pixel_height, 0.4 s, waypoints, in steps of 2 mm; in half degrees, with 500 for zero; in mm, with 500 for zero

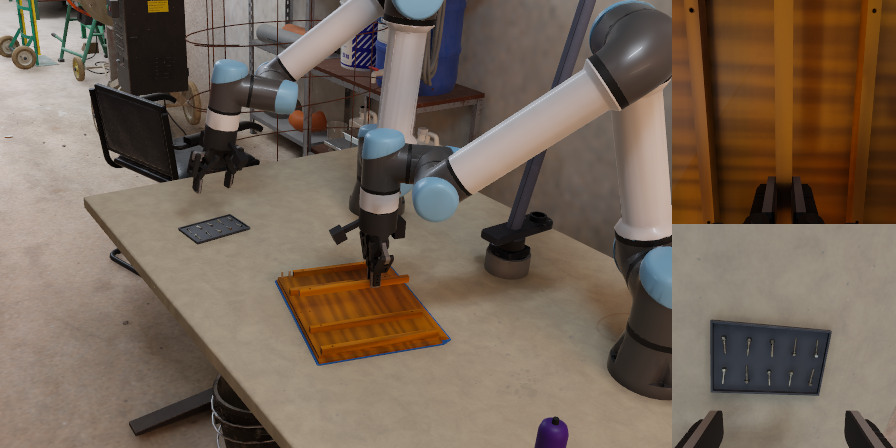R -267 663 1607, -17 99 1, -70 -11 -71, 82. L 105 711 1281, 0 100 0, -32 0 95, 10. Camera 1547, 2 43 90, 100 -4 0

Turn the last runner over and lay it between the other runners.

R208184439509512491503 L373273418500500500490
